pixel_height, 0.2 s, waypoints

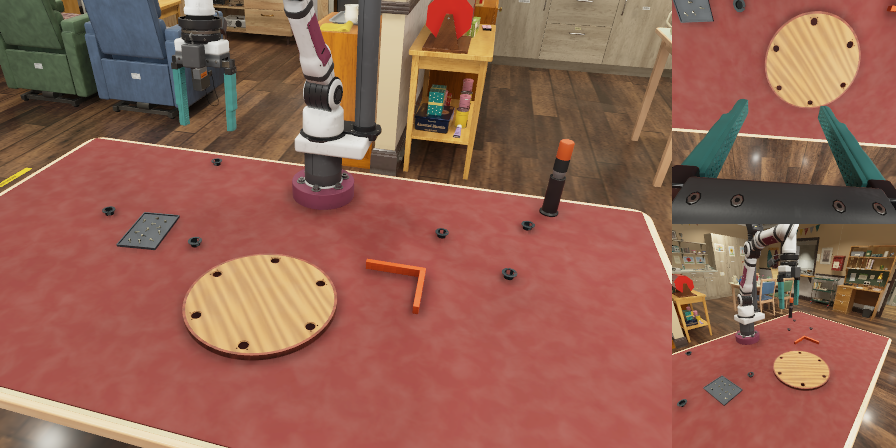R -224 355 887, -3 100 -9, 96 0 -27, 80. Camera 724, 1 54 84, 100 -1 0

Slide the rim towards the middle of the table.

R209148337492499502500
